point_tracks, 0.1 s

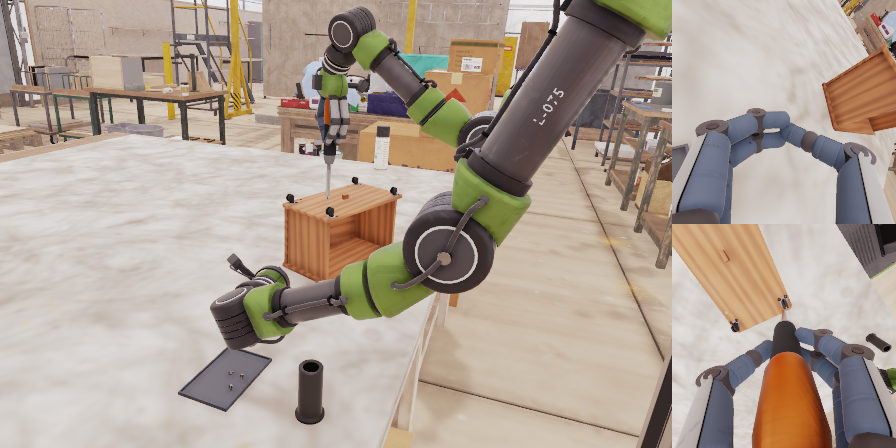R -16 -196 1085, -6 95 30, 48 30 -83, 18, tips 0 -17 144, 12 20 146, -12 16 146. L -156 136 964, -28 18 94, 69 -65 32, 0, tips 0 5 129, 12 -3 131, -12 -4 131. Base. Camera 565, 4 -93 -35
0: (331.2, 80.4, 1.049)
1: (324.2, 134.7, 1.101)
2: (332.0, 137.2, 1.069)
3: (0.000, -0.017, 0.144)
4: (0.012, 0.020, 0.146)
5: (-0.012, 0.016, 0.146)
10: (265.0, 287.8, 0.850)
11: (260.4, 287.6, 0.967)
12: (253.0, 294.5, 0.960)
13: (0.000, 0.005, 0.129)
14: (0.012, -0.003, 0.131)
15: (-0.012, -0.004, 0.131)
base: (0.000, 0.000, 0.000)

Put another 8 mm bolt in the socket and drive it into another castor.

0: (333.5, 84.8, 1.060)
1: (328.5, 138.6, 1.108)
2: (333.6, 140.2, 1.090)
3: (0.000, 0.002, 0.135)
4: (0.012, 0.001, 0.138)
5: (-0.012, 0.002, 0.141)
10: (265.0, 287.8, 0.850)
11: (260.4, 287.6, 0.967)
12: (252.9, 294.6, 0.960)
13: (0.000, 0.005, 0.130)
15: (-0.012, -0.004, 0.130)
